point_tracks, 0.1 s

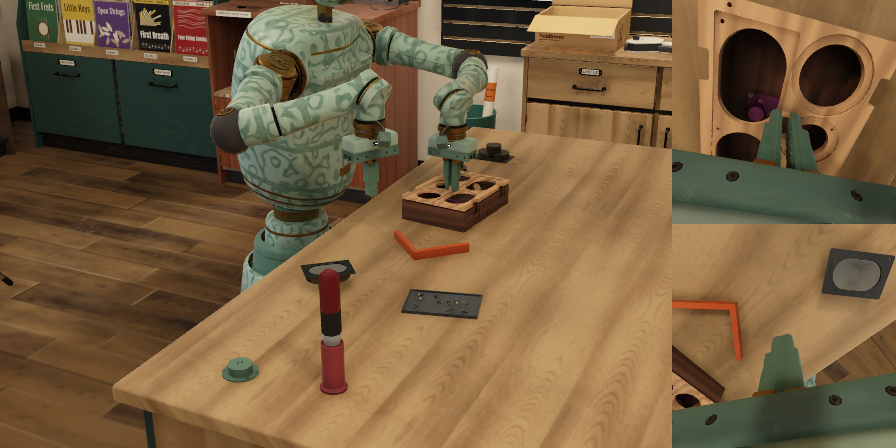R 74 -73 1974, 4 93 37, -86 22 -47, 0. L 282 -96 2284, 3 93 37, -81 -20 56, 7. Base. Camera 855, -3 -93 -38
0: (369.0, 133.5, 1.930)
1: (374.2, 187.5, 1.979)
2: (366.3, 189.4, 1.970)
10: (451.5, 136.3, 2.239)
11: (446.1, 182.8, 2.291)
12: (455.8, 184.7, 2.276)
base: (0.000, 0.000, 0.000)

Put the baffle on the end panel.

0: (369.0, 133.5, 1.930)
1: (374.3, 187.4, 1.979)
2: (366.3, 189.4, 1.970)
10: (451.4, 137.5, 2.240)
11: (447.2, 184.1, 2.290)
12: (454.5, 185.5, 2.279)
